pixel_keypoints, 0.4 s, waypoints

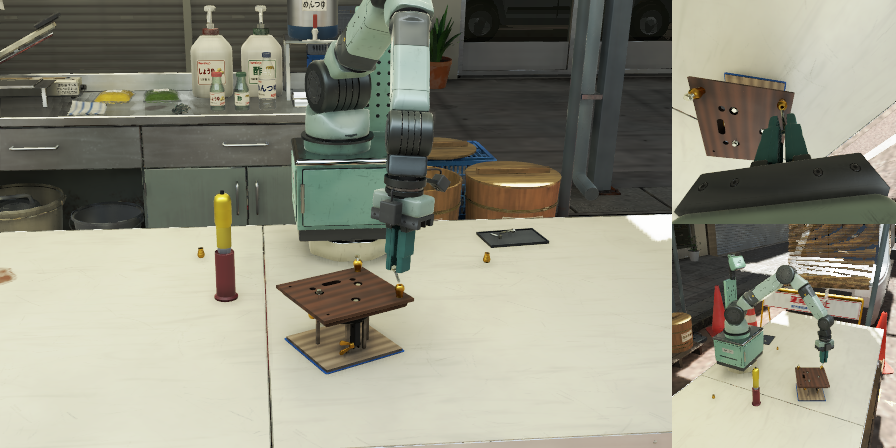R 106 67 1431, -6 96 27, 78 22 -59, 11. Camera 707, 1 -94 -33

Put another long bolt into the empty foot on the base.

R567460503557559501567563505
